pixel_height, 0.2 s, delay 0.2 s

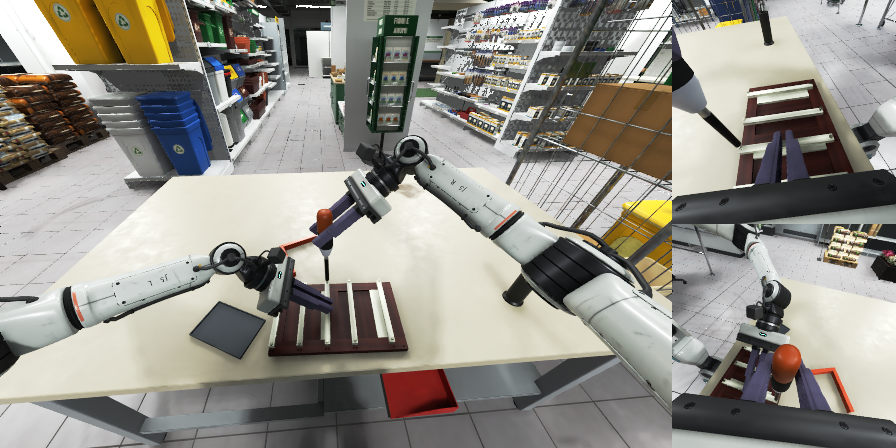R -41 335 389, -74 65 -18, -23 0 97, 35. L -23 500 315, 74 67 3, 4 0 -100, 8. Base. Head -4 38. Camera 538, 0 61 79, 100 0 0

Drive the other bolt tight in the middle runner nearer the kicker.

R317234203500500500490 L326304037500500500501 B500500500
